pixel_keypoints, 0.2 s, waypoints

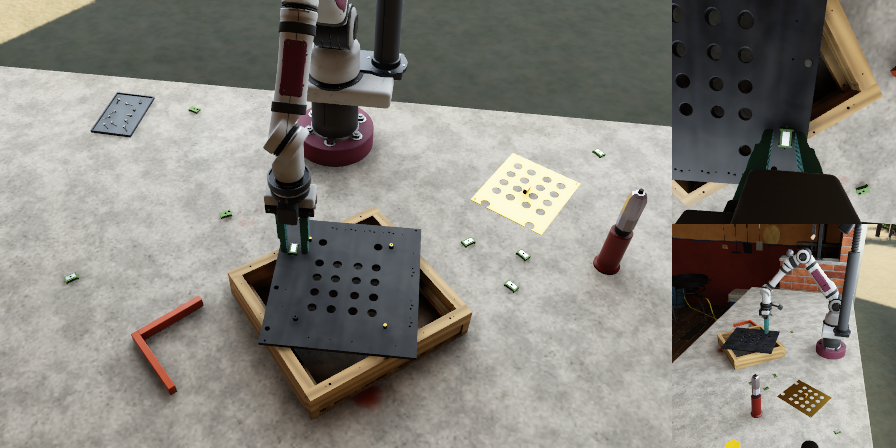R -73 38 1172, 1 67 74, -99 -9 9, 25. Camera 966, 0 -68 -73

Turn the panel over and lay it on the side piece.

R454457497471530497446527498
